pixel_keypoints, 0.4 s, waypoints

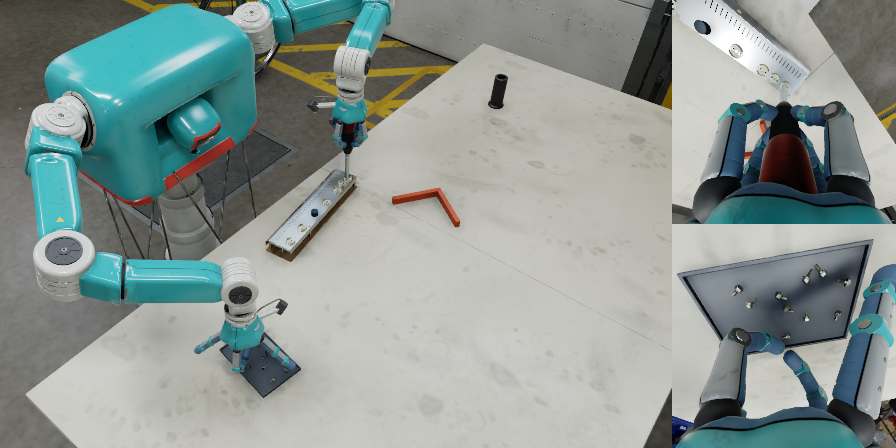R -182 275 1247, -3 80 60, -18 58 -79, 4, tips 0 -9 112, 96 0 109, 0 9 111, -96 0 109. L 30 -204 1531, -3 71 71, -78 -46 43, 22, tips 0 19 120, 18 0 120, 0 -17 119, -18 0 120. Base. Camera 1091, 0 -71 -70

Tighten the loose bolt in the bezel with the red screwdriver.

R405640500410695502406712498t500500500i500500500m500500500r499500500 L513315501507372499515380503t500482489i473502481m503524484r526502483 B500500500
